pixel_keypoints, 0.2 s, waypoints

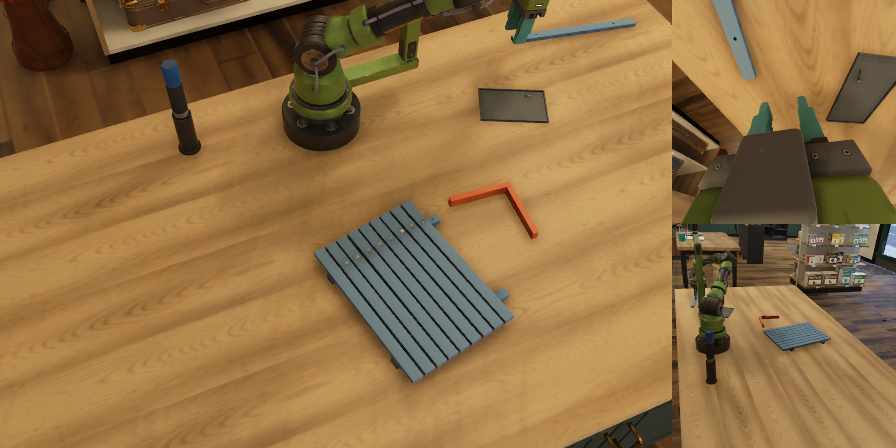R 408 -436 1638, -8 59 81, 24 80 -56, 38. Camera 1171, -1 -57 -82

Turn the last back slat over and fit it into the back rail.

R695139518678189517687212518
